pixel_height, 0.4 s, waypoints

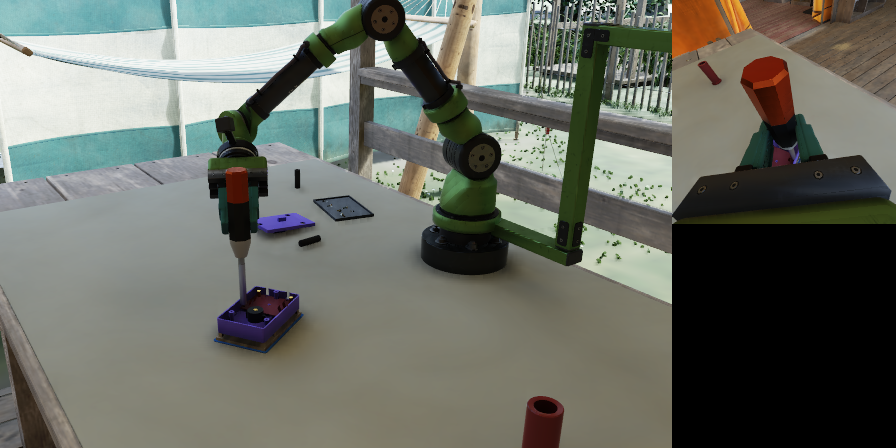R -148 378 1006, 11 49 -86, -99 1 -12, 33. Camera 548, 0 35 94, 100 -1 0

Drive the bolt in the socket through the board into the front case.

R240222169500500501490
